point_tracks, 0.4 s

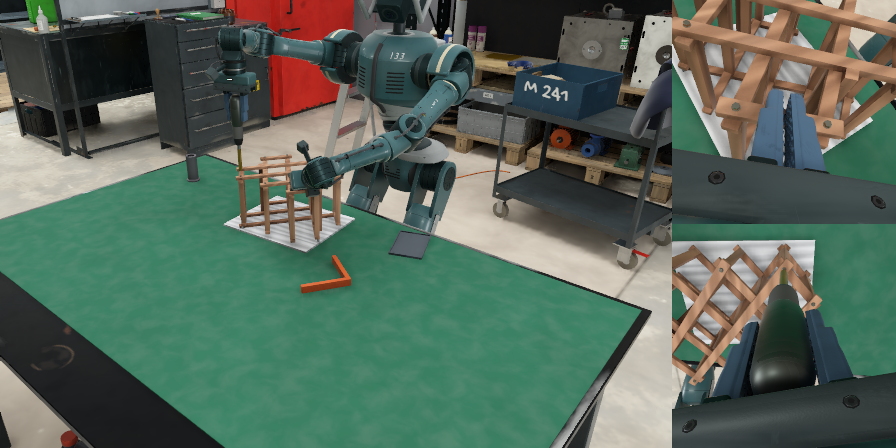R -278 -304 1658, -1 89 45, -93 -17 32, 34. L -90 -108 1646, -25 10 96, 96 -11 26, 4. Base. Camera 821, 1 -90 -44
0: (233.2, 71.7, 1.604)
1: (244.7, 115.8, 1.649)
2: (227.7, 113.7, 1.666)
10: (311.9, 176.7, 1.530)
11: (306.9, 183.8, 1.649)
12: (298.5, 184.6, 1.642)
base: (0.000, 0.000, 0.000)

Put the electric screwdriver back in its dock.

0: (229.9, 70.1, 1.620)
1: (236.3, 113.2, 1.670)
2: (230.0, 112.4, 1.677)
10: (312.1, 176.4, 1.527)
11: (307.7, 183.8, 1.646)
12: (298.3, 184.8, 1.639)
